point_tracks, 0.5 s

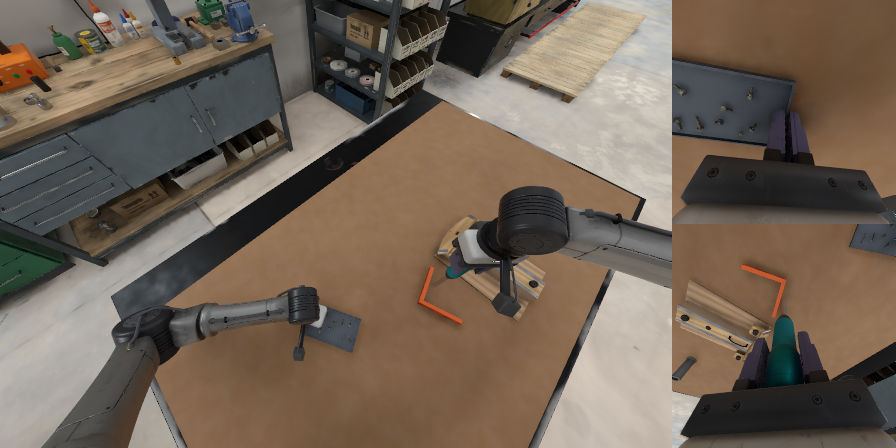R 269 82 463, 0 50 87, -100 0 0, 34. L -76 281 683, 1 50 86, -95 -27 17, 4. Base. Head 0 60. Camera 747, 0 -50 -87
0: (503.7, 236.8, 0.359)
1: (478.9, 262.6, 0.464)
2: (452.5, 262.7, 0.463)
10: (305.1, 308.7, 0.579)
11: (306.2, 314.2, 0.685)
12: (313.6, 317.0, 0.681)
base: (0.000, 0.000, 0.000)
head: (0.001, 1.046)

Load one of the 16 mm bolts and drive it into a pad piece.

0: (503.8, 236.1, 0.359)
1: (470.6, 262.1, 0.463)
2: (460.9, 262.1, 0.463)
10: (304.8, 308.4, 0.579)
11: (304.6, 313.5, 0.686)
12: (314.3, 317.0, 0.681)
